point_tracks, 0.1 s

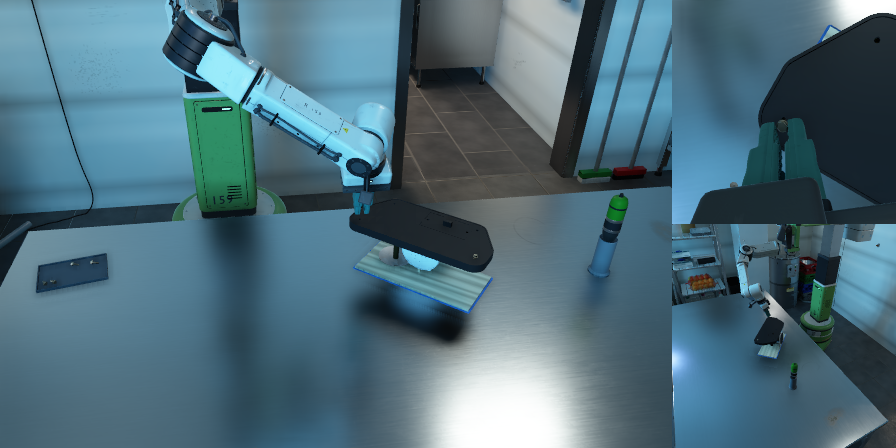R 54 -39 1279, -5 60 80, 99 -7 11, 8. Base. Camera 844, 0 -84 -55
0: (365.5, 166.1, 1.183)
1: (354.0, 205.1, 1.277)
2: (367.2, 204.2, 1.280)
base: (0.000, 0.000, 0.000)

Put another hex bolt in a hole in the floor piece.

0: (365.0, 167.2, 1.184)
1: (354.2, 206.0, 1.279)
2: (366.1, 205.2, 1.281)
